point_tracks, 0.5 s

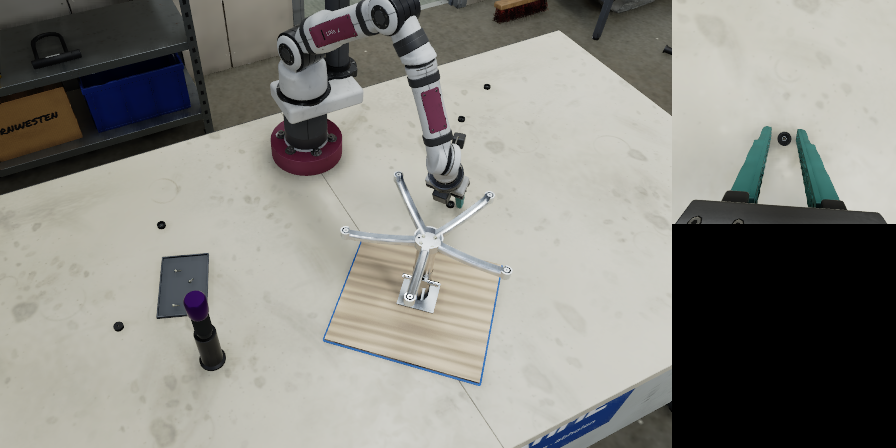R 254 -53 1372, 23 27 93, 87 36 -32, 32. Camera 1014, 0 -66 -75
0: (446.4, 180.6, 1.260)
1: (439.0, 194.8, 1.381)
2: (460.8, 203.0, 1.364)

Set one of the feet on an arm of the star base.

0: (447.1, 179.6, 1.258)
1: (446.2, 196.4, 1.373)
2: (454.7, 199.6, 1.367)
